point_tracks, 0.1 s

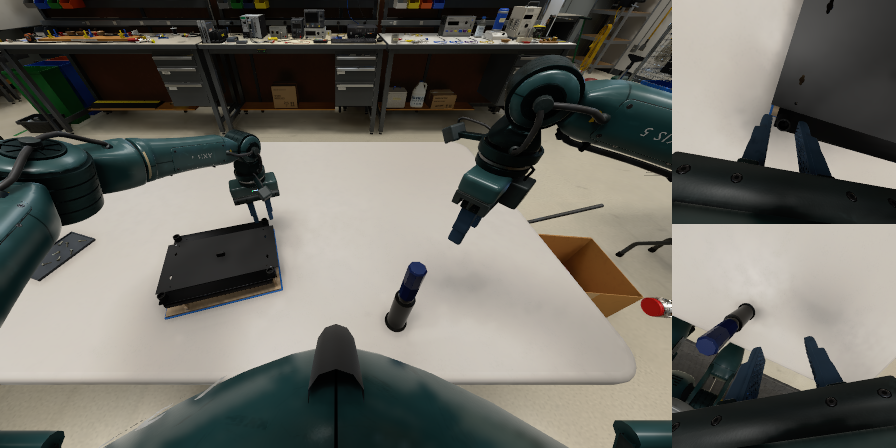R 220 6 405, 0 70 71, 74 -48 47, 48. L -204 -21 666, 0 71 70, -93 26 -26, 28. Base. Head 0 45. Camera 1294, 0 -71 -71
0: (498.9, 164.3, 0.319)
1: (454.3, 236.4, 0.389)
2: (473.5, 217.1, 0.421)
10: (251.4, 179.4, 0.581)
11: (253.3, 217.5, 0.659)
12: (270.8, 213.2, 0.672)
base: (0.000, 0.000, 0.000)
head: (0.000, 0.786)

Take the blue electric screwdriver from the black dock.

0: (482.6, 167.7, 0.295)
1: (433.1, 240.2, 0.370)
2: (465.3, 226.9, 0.390)
10: (245.6, 172.1, 0.557)
11: (248.2, 212.6, 0.635)
12: (266.5, 208.2, 0.648)
head: (0.002, 0.786)
